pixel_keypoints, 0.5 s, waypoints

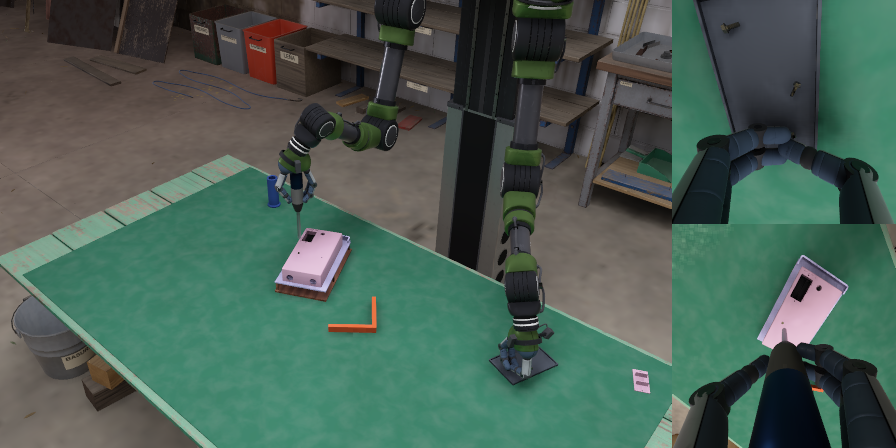R -112 -76 1843, 2 83 55, 95 -18 24, 26, tips 0 -22 145, 12 21 146, -12 21 146. L 445 369 1644, -10 78 62, 29 62 -73, 0, tips 0 3 128, 12 -3 130, -12 -3 130. Base. Camera 1231, -1 -84 -55

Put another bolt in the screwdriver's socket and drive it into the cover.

R478423458481483459492478455t500519493i500483494m500484495 L694665497675715497670705496t500497498i500503498m500504498 B500499500
